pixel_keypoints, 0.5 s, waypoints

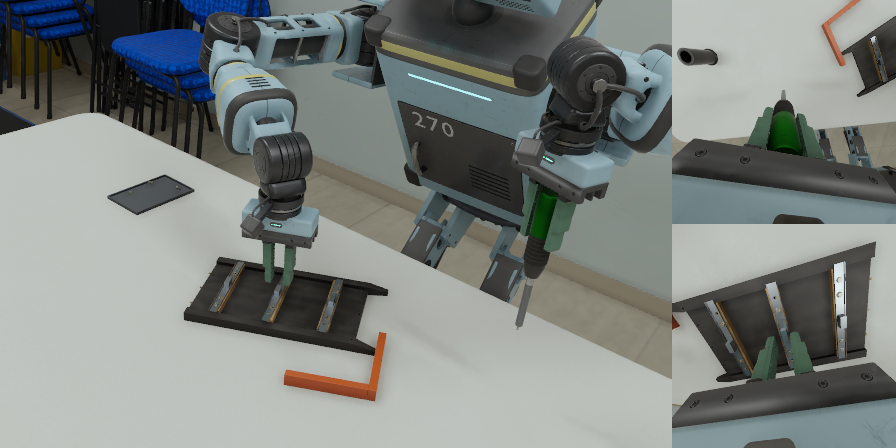R -92 82 1129, -7 87 50, -97 -16 15, 20. L 260 12 882, -9 87 49, -52 -46 72, 31. Base. Camera 1461, 8 -86 -50

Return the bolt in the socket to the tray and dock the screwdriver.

R429430519456537485440535505 L644338562621460545631469571 B500500500
